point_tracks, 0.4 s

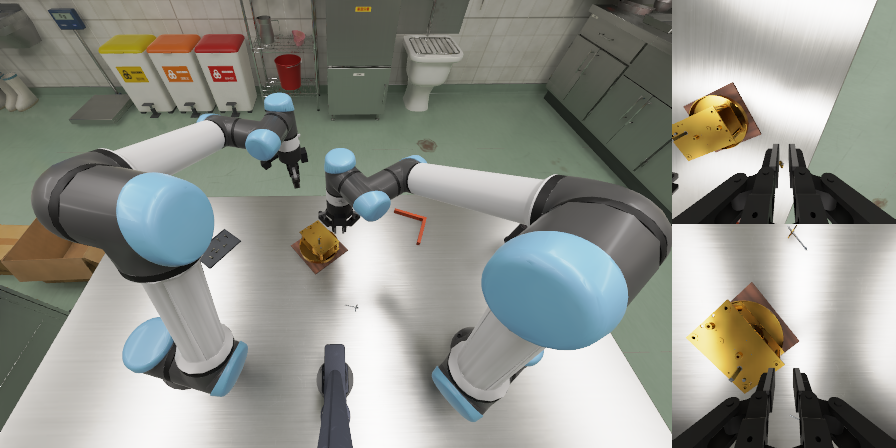R 11 11 865, 1 59 81, 100 -2 1, 20. L -143 -153 930, 4 62 79, -28 -75 60, 10. Camera 856, 0 -60 -80
0: (338.4, 202.7, 0.768)
1: (332.1, 226.4, 0.865)
2: (344.3, 226.2, 0.865)
10: (288.5, 151.9, 0.836)
11: (294.0, 177.2, 0.939)
12: (295.5, 182.7, 0.921)

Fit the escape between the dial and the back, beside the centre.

0: (337.0, 206.6, 0.745)
1: (330.6, 230.1, 0.843)
2: (343.2, 231.0, 0.841)
10: (313.0, 154.9, 0.875)
11: (317.9, 179.1, 0.977)
12: (316.1, 184.6, 0.959)
